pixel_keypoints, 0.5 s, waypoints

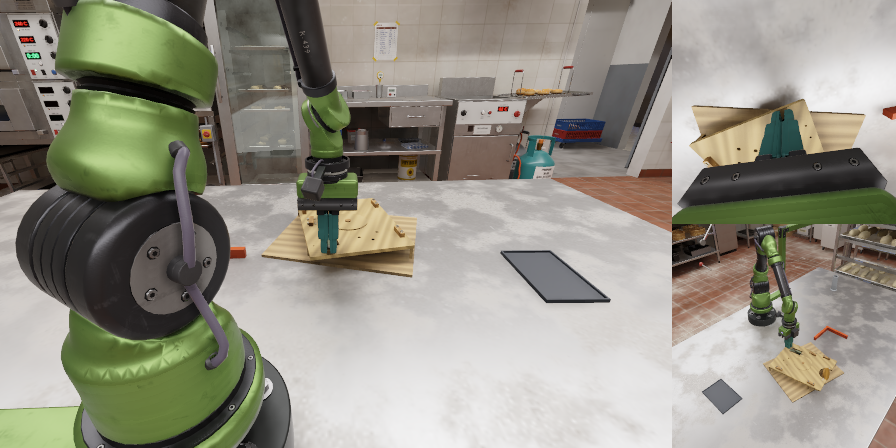R -13 35 547, 1 90 43, -100 0 2, 5. Camera 314, -1 -90 -43

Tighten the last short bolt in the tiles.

R490432503499531495483527511
